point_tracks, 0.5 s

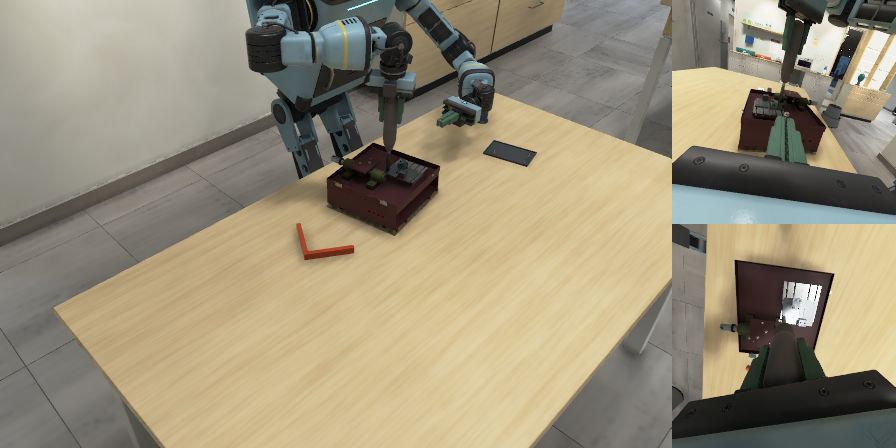R 144 -281 1539, 1 79 62, 96 16 -22, 36. L 317 -303 1742, -72 46 -52, -70 -45 56, 2. Base. Camera 1768, 0 -78 -62
0: (392.1, 73.4, 1.466)
1: (379.3, 115.2, 1.546)
2: (400.1, 117.7, 1.533)
10: (465.0, 107.2, 1.805)
11: (438.1, 120.2, 1.748)
12: (443.8, 122.8, 1.736)
base: (0.000, 0.000, 0.000)

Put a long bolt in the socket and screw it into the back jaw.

0: (404.0, 50.6, 1.454)
1: (397.2, 94.5, 1.531)
2: (404.7, 95.4, 1.526)
10: (465.1, 107.2, 1.804)
11: (438.4, 120.4, 1.747)
12: (443.7, 122.7, 1.736)
